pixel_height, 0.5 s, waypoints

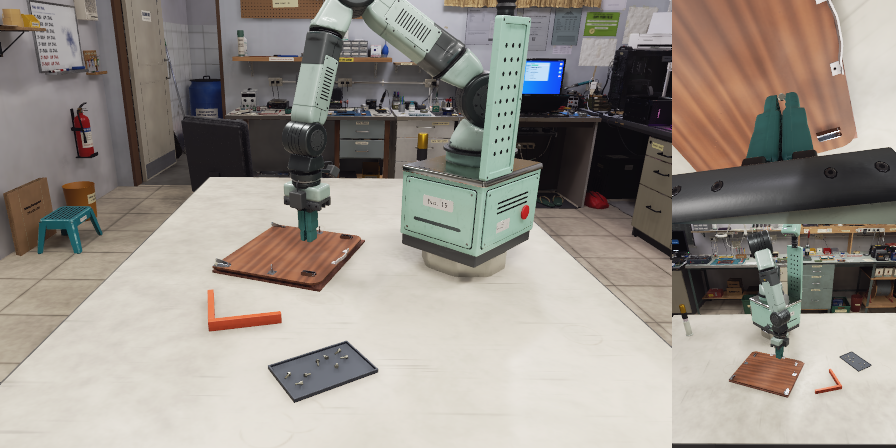R -60 409 1099, 3 100 5, 86 0 -51, 6. Camera 487, 0 33 94, 100 -1 0

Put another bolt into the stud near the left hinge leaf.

R310222065515529489501
